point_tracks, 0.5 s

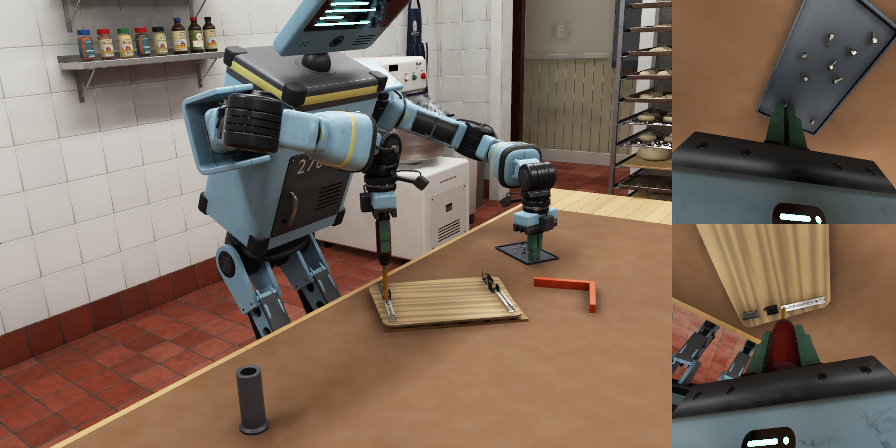R 103 42 1361, 7 95 29, 6 29 -96, 31. L 510 82 1635, 6 96 28, 84 -20 50, 4. Base. Camera 1352, -6 -96 -29
0: (380.3, 188.5, 1.326)
1: (381.5, 239.1, 1.386)
2: (384.5, 246.6, 1.337)
10: (534.8, 209.7, 1.601)
11: (536.6, 253.7, 1.641)
12: (530.3, 255.7, 1.629)
base: (0.000, 0.000, 0.000)

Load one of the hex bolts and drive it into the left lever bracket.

0: (380.2, 188.0, 1.326)
1: (382.3, 240.9, 1.371)
2: (383.5, 243.9, 1.352)
10: (533.3, 210.1, 1.605)
11: (534.7, 254.1, 1.644)
12: (529.4, 255.8, 1.634)
